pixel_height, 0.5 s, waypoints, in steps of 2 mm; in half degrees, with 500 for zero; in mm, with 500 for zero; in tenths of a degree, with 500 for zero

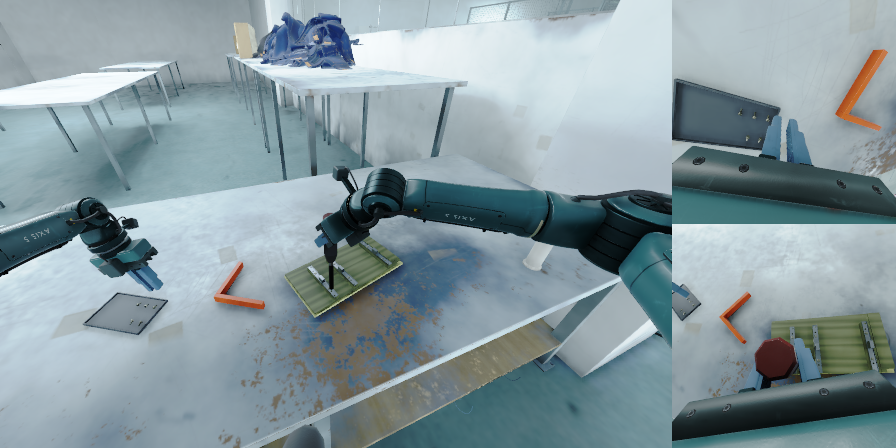R -21 345 441, -45 77 46, 71 0 71, 30. L -442 473 420, 25 97 2, 97 -25 -2, 9. Base. Camera 1299, 0 57 82, 100 0 0

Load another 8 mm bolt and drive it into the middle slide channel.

R326236477500500500471 L136292397501525529501 B500500500
